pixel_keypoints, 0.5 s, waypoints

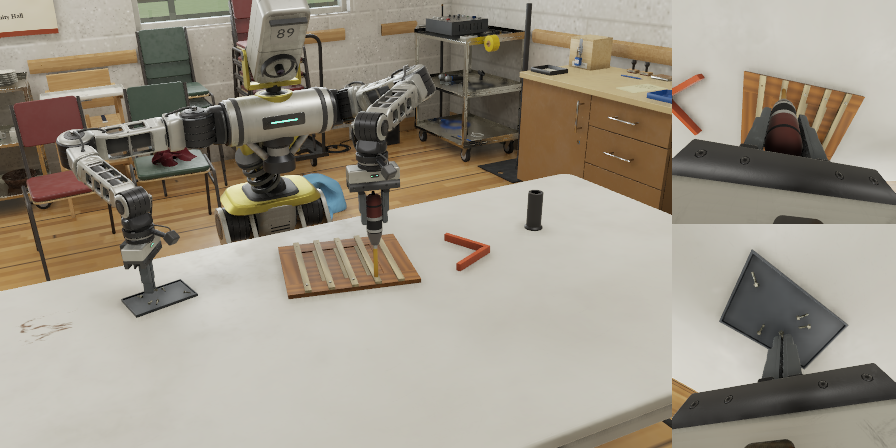R -429 145 1510, 6 92 39, -10 40 -91, 2. L 85 -14 1464, 6 92 39, -99 11 -11, 36. Base. Camera 734, -5 -92 -39

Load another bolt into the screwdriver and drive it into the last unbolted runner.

R342503506359570504356574508 L535416501533492502541491500 B500500500
